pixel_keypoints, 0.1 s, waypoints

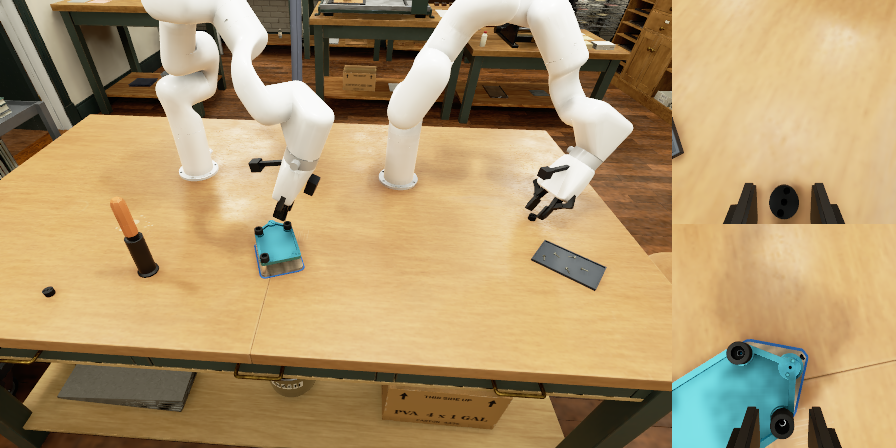R -128 -42 916, -33 66 67, 27 -62 74, 33. L 569 -47 1038, -51 76 40, -33 -60 72, 36. Camera 1427, 1 -77 -64

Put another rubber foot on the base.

R460403480444468484450453479 L733427511692468502706485503
